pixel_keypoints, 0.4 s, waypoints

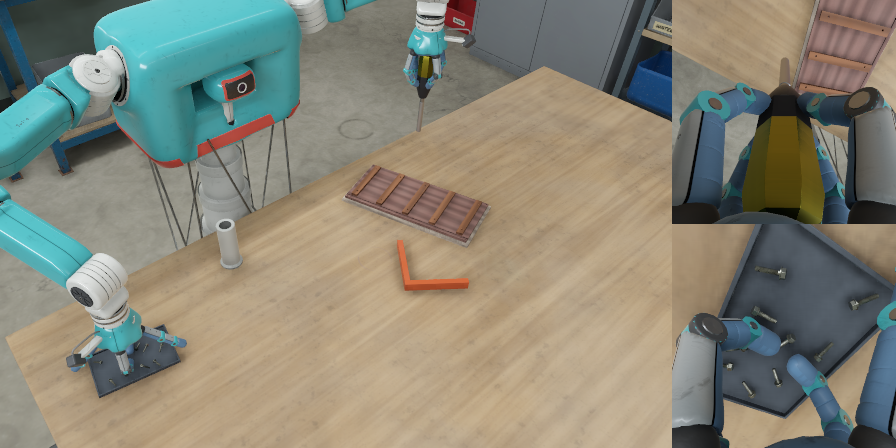R -378 247 1052, 0 73 68, -27 -66 70, 12, tips 0 -13 111, 93 0 111, 0 13 111, -96 0 109. L 200 -327 1303, 0 74 67, 45 60 -66, 26, tips 0 21 120, 21 0 121, 0 -18 120, -18 0 120. Base. Camera 903, 0 -73 -68

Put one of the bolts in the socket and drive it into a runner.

R279641504296714502296689505t500499500i504500496m500500500r500500500 L591208499590289503582279496t501478487i461499469m504534473r535499472 B500500500
